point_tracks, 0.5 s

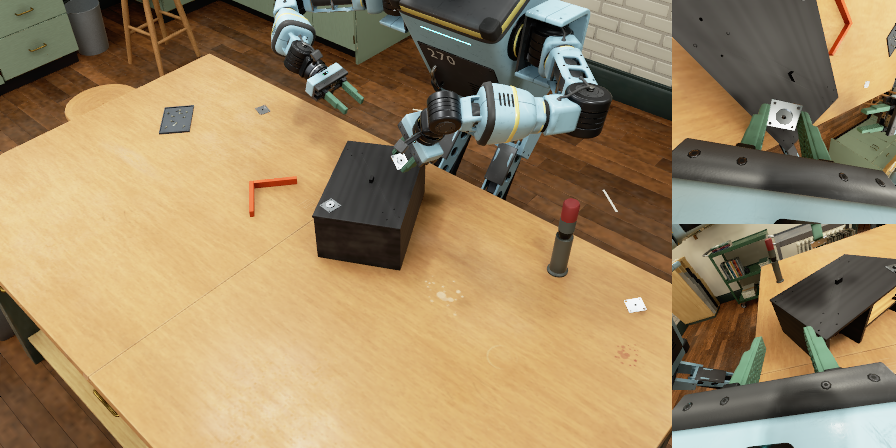R 41 -321 1859, 69 67 -29, -71 53 -46, 50. L 154 -151 1625, -34 38 86, -41 -88 23, 36. Base. Camera 1210, -6 -74 -67
0: (319.9, 75.6, 1.894)
1: (359.6, 96.9, 1.875)
2: (341.1, 108.8, 1.843)
10: (424.2, 132.8, 1.522)
11: (396.0, 147.8, 1.632)
12: (406.4, 168.6, 1.619)
base: (0.000, 0.000, 0.000)

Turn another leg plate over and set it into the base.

0: (295.0, 60.9, 1.948)
1: (329.3, 90.3, 1.963)
2: (310.4, 101.7, 1.934)
10: (392.3, 152.3, 1.505)
11: (387.2, 188.1, 1.603)
12: (394.7, 200.6, 1.571)
